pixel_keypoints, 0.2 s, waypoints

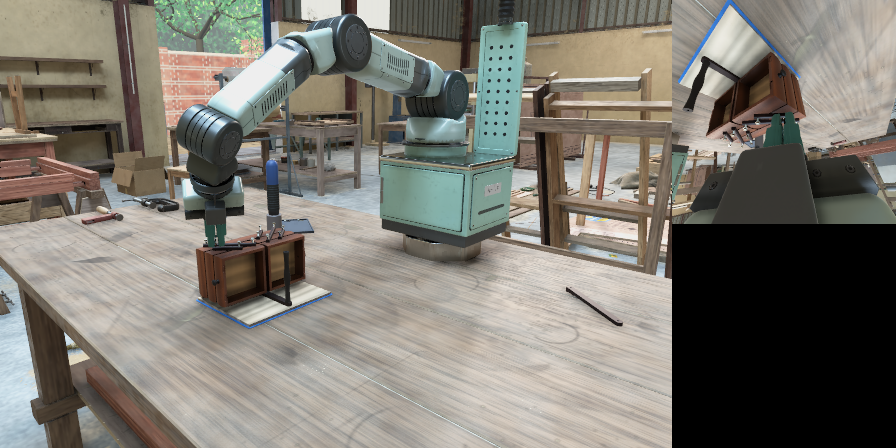R -216 23 882, -14 69 71, -96 9 -27, 6. Camera 389, -1 -97 -26

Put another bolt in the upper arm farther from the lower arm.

R377446507385518506373520508
